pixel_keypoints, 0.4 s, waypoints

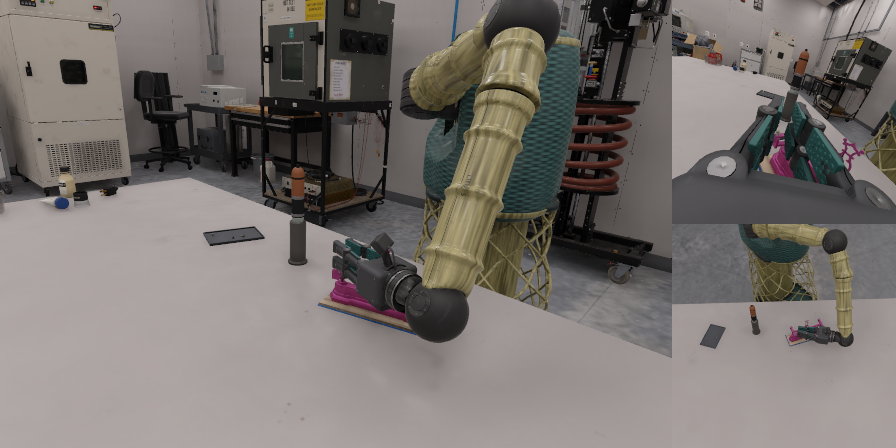R 19 57 796, -53 -28 80, 85 -12 51, 15. Camera 429, 3 -95 -32

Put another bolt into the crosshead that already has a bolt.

R491526551468511574485507560
